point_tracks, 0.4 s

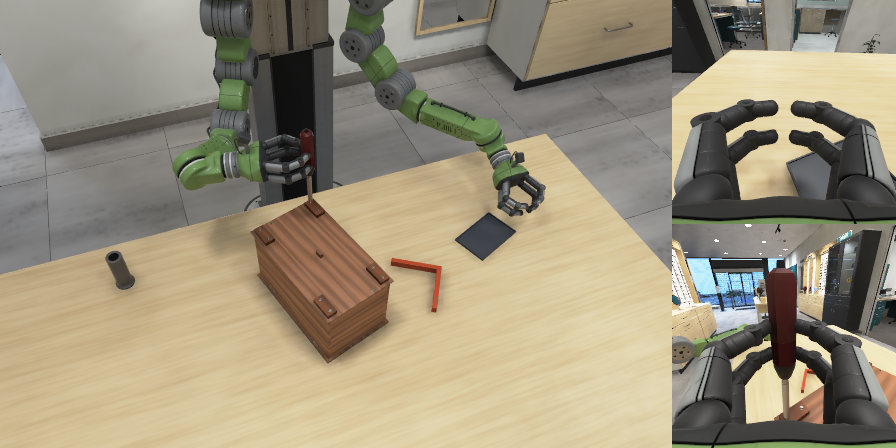R -69 -151 1285, 99 -11 -1, 8 77 -63, 18, tips 19 -18 145, 18 16 145, -18 16 145, -18 -18 145. L 510 -33 1514, 33 86 -39, -94 26 -22, 12, tips 18 14 131, 18 -14 130, -18 -14 130, -18 14 130. Base. Camera 1988, 0 -65 -76
0: (251.0, 162.0, 1.286)
1: (303.7, 150.0, 1.297)
2: (304.5, 161.8, 1.273)
3: (0.019, -0.018, 0.145)
4: (0.018, 0.016, 0.145)
5: (-0.018, 0.016, 0.145)
6: (-0.018, -0.018, 0.145)
10: (507.7, 172.9, 1.561)
11: (522.9, 211.9, 1.510)
12: (533.2, 208.9, 1.517)
13: (0.018, 0.014, 0.131)
14: (0.018, -0.014, 0.130)
15: (-0.018, -0.014, 0.130)
16: (-0.018, 0.014, 0.130)
base: (0.000, 0.000, 0.000)

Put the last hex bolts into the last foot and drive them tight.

0: (251.0, 163.1, 1.289)
1: (303.8, 153.5, 1.295)
2: (304.3, 160.6, 1.281)
3: (0.019, 0.004, 0.135)
4: (0.017, -0.017, 0.127)
5: (-0.019, -0.017, 0.127)
6: (-0.019, 0.016, 0.127)
10: (507.8, 173.0, 1.561)
11: (522.9, 212.0, 1.510)
12: (533.3, 209.0, 1.517)
14: (0.018, -0.013, 0.131)
